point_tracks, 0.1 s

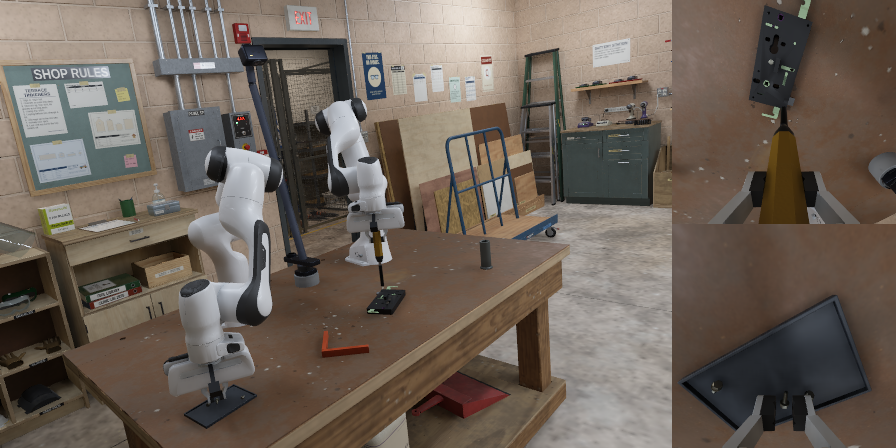R -291 417 1177, 13 97 21, -94 18 -29, 13. L 145 53 1708, 13 97 21, -98 10 14, 28. Camera 643, -13 -97 -21
0: (206.4, 349.4, 1.152)
1: (222.3, 392.6, 1.182)
2: (208.4, 396.5, 1.172)
10: (372.3, 204.7, 1.683)
11: (369.4, 238.6, 1.712)
12: (382.9, 237.3, 1.705)

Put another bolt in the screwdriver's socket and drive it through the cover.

0: (206.3, 349.4, 1.152)
1: (222.2, 392.6, 1.182)
2: (208.3, 396.5, 1.172)
10: (372.3, 204.7, 1.683)
11: (373.3, 238.2, 1.710)
12: (379.0, 237.7, 1.707)
